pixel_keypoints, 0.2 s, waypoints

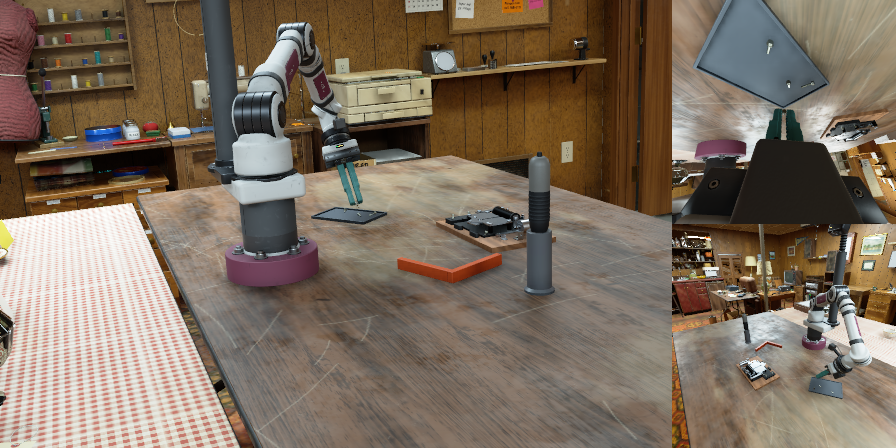R 44 -57 1824, 27 89 -37, 96 -26 7, 6. Camera 450, -7 -97 -25

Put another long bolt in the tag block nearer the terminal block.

R511388489521461493529457491
